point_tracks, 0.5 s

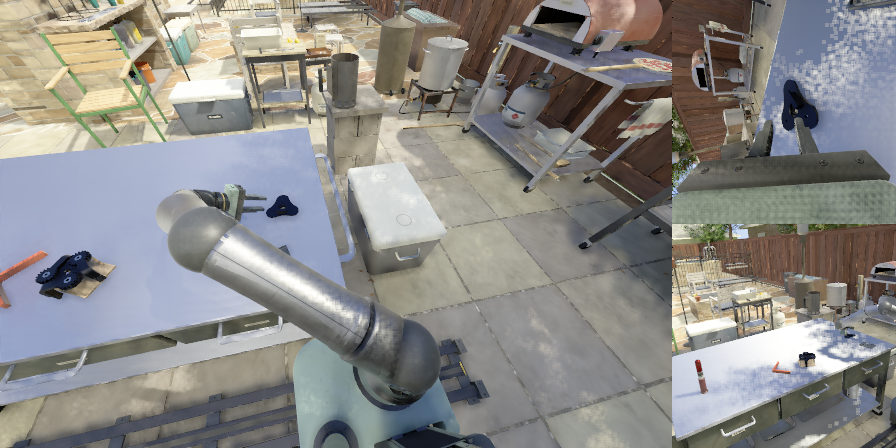R -261 -72 781, 69 -6 72, -32 87 38, 31. Base. Head -13 52. Camera 651, 0 -62 -78
0: (224.3, 202.3, 0.695)
1: (261.7, 195.9, 0.772)
2: (258.9, 209.0, 0.791)
base: (0.000, 0.000, 0.000)
head: (-0.234, 0.902)

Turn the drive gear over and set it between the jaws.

0: (241.2, 185.9, 0.680)
1: (270.5, 193.8, 0.788)
2: (266.0, 207.2, 0.779)
